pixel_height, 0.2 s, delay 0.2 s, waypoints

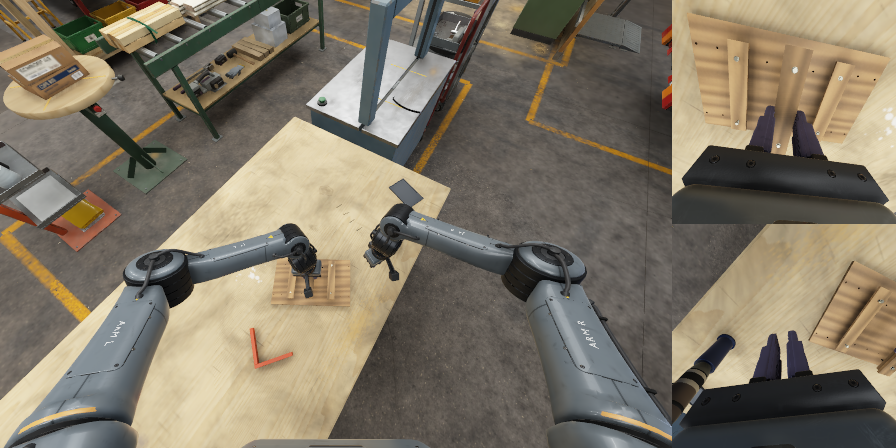R 143 793 233, 0 100 0, -87 0 -50, 14. L -97 842 197, 1 100 0, -100 1 3, 28. Base. Head 0 64. Camera 930, 0 90 44, 100 0 0

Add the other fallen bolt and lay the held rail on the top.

R374261137 L310274065500500500491 B500500500 E501500
